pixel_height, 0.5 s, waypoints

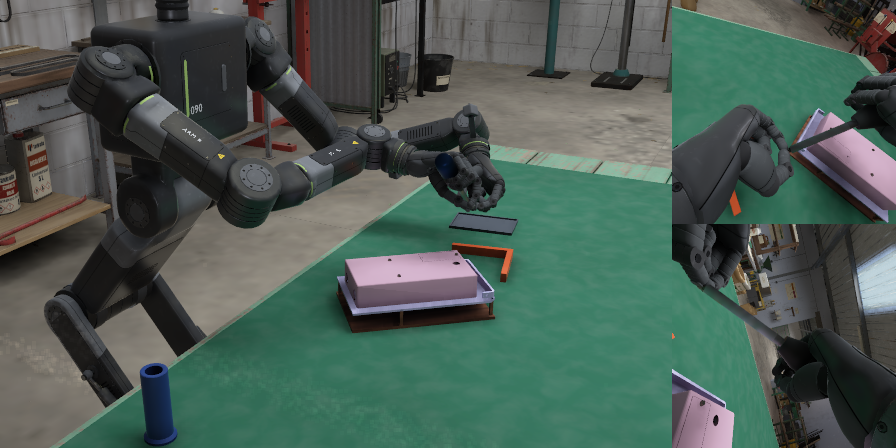R 244 529 1433, 42 63 -65, 88 -46 12, 0, tips 16 44 123, 24 52 125, 6 50 124, -10 37 75, -23 36 72. L 268 587 1565, -55 57 -61, -81 -21 54, 0, tips 17 -39 106, 19 -51 108, 6 -45 63, -10 -43 56, -22 -42 51. Base. Camera 719, 0 37 93, 100 1 0

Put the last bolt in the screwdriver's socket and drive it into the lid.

R467204189499500501500t501505498i499494499m500498499r500503490l502503487 L469209129500501499500t503485489i503512492m500500501r499501500l500500500 B500500500
